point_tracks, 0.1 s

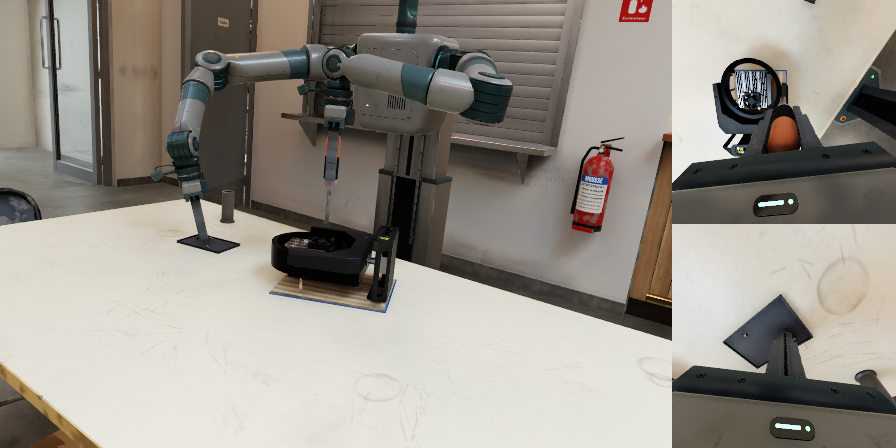R -378 32 1538, 14 94 31, -27 -27 92, 2. L -12 -123 1324, -9 96 26, 6 -26 96, 35. Base. Camera 475, 8 -96 -26
0: (192.8, 193.7, 1.500)
1: (202.3, 235.2, 1.528)
2: (202.0, 233.0, 1.548)
10: (334.3, 123.4, 1.292)
11: (330.8, 170.9, 1.351)
12: (329.2, 174.8, 1.298)
base: (0.000, 0.000, 0.000)

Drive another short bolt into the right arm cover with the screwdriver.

0: (192.8, 194.1, 1.501)
1: (202.3, 235.4, 1.529)
2: (202.0, 233.4, 1.548)
10: (334.5, 123.3, 1.292)
11: (330.8, 171.2, 1.346)
12: (329.4, 174.3, 1.302)
